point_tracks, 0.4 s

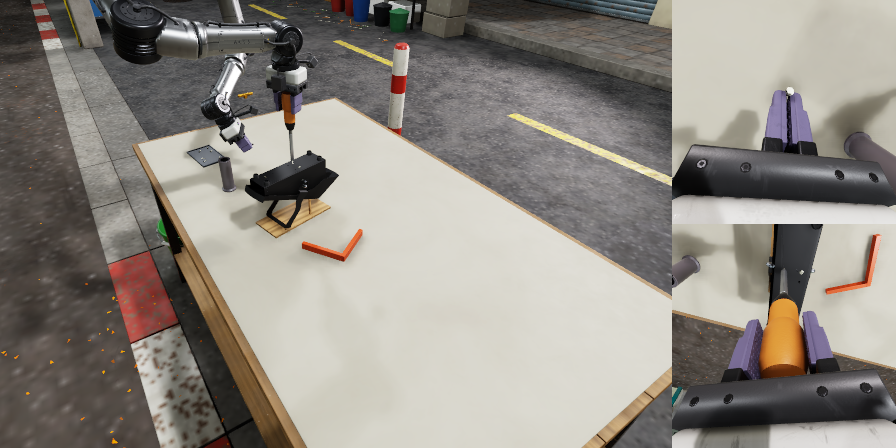R -128 -317 1143, 0 79 61, 89 28 -36, 37. L -322 -278 1528, 48 67 56, 9 60 -80, 2. Base. Camera 788, 0 -80 -61
0: (284.5, 59.4, 1.070)
1: (278.7, 103.4, 1.154)
2: (296.7, 107.2, 1.133)
10: (224.5, 118.8, 1.461)
11: (245.3, 147.2, 1.519)
12: (245.8, 144.4, 1.536)
base: (0.000, 0.000, 0.000)

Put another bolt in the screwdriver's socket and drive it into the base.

0: (284.4, 59.1, 1.070)
1: (284.4, 104.3, 1.146)
2: (290.7, 105.7, 1.139)
10: (232.1, 123.6, 1.462)
11: (259.3, 147.2, 1.489)
12: (261.0, 144.6, 1.505)
